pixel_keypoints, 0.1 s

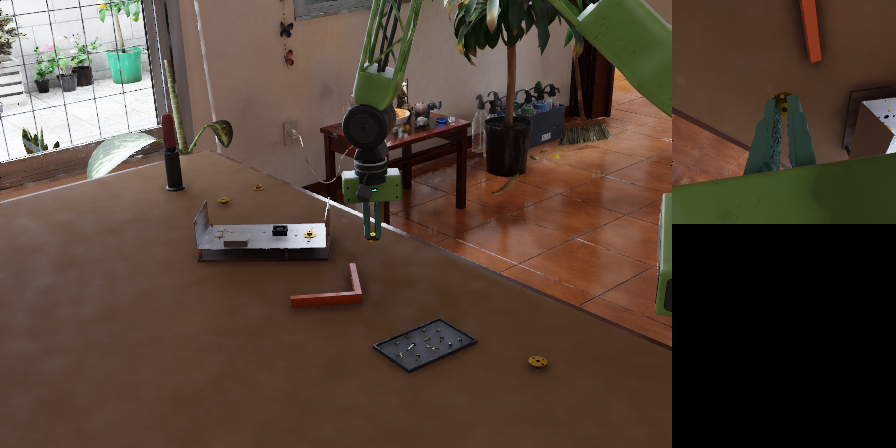R 74 30 1621, 4 92 39, -100 6 -4, 9. Base. Camera 725, -4 -92 -39

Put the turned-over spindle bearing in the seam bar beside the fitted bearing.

R534437500541520500530521500 B525484505
